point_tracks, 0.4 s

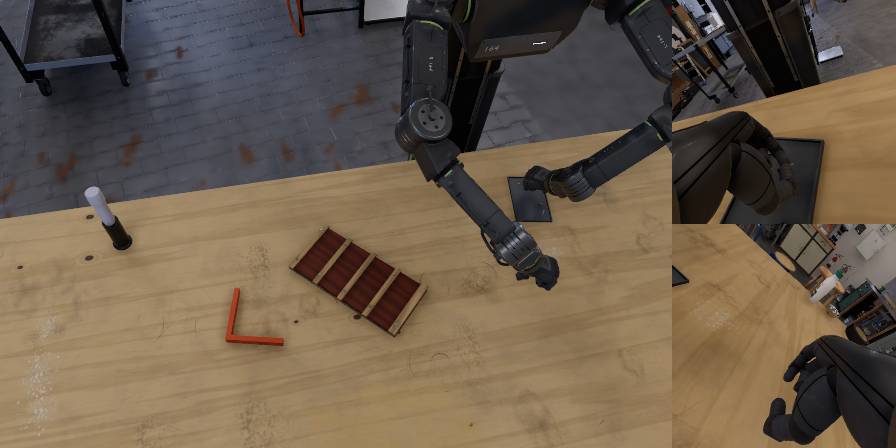R 446 124 1230, -1 55 84, 100 0 1, 12, tips 14 22 90, 14 56 92, 5 36 62, -8 34 55, -18 33 50. L 548 -101 1479, 20 38 90, 63 65 -42, 0, tips 15 -33 90, 16 -43 91, 6 -37 57, -8 -35 50, -18 -34 46. Base. Camera 1200, 1 -55 -84
0: (550.0, 251.2, 1.130)
1: (525.0, 278.0, 1.230)
2: (539.0, 278.0, 1.230)
3: (0.014, 0.022, 0.090)
4: (0.014, 0.056, 0.092)
5: (0.005, 0.036, 0.062)
6: (-0.008, 0.034, 0.055)
7: (-0.018, 0.033, 0.050)
10: (543.1, 164.9, 1.370)
11: (539.5, 188.3, 1.474)
12: (533.7, 183.7, 1.483)
13: (0.015, -0.033, 0.090)
14: (0.016, -0.043, 0.091)
15: (0.006, -0.037, 0.057)
16: (-0.008, -0.035, 0.050)
17: (-0.018, -0.034, 0.046)
base: (0.000, 0.000, 0.000)

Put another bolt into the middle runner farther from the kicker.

0: (550.0, 251.2, 1.130)
1: (525.0, 278.1, 1.230)
2: (539.0, 278.0, 1.230)
4: (0.015, 0.057, 0.092)
10: (543.9, 163.6, 1.365)
11: (540.4, 187.1, 1.469)
12: (534.5, 182.4, 1.477)
13: (0.015, -0.035, 0.089)
14: (0.017, -0.042, 0.091)
15: (0.005, -0.037, 0.056)
16: (-0.008, -0.035, 0.051)
17: (-0.017, -0.034, 0.046)
